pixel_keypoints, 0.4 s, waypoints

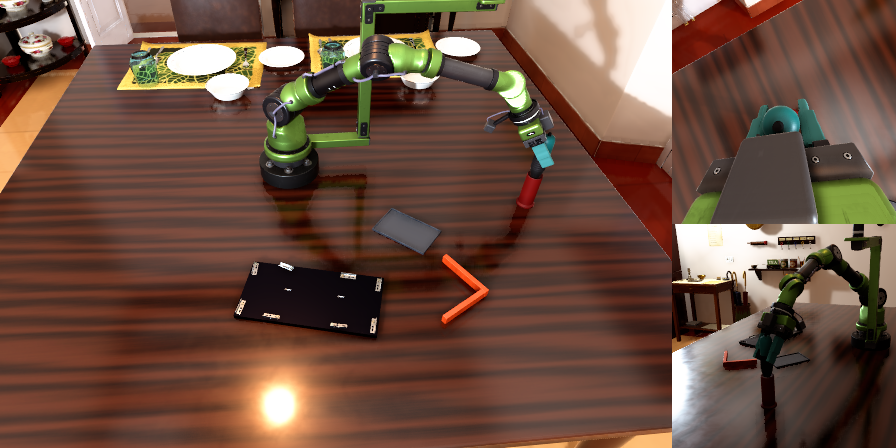R 520 -169 1179, 57 67 48, -20 68 -70, 40. Camera 865, 0 -71 -70

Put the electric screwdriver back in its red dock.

R688345503706391500707409506
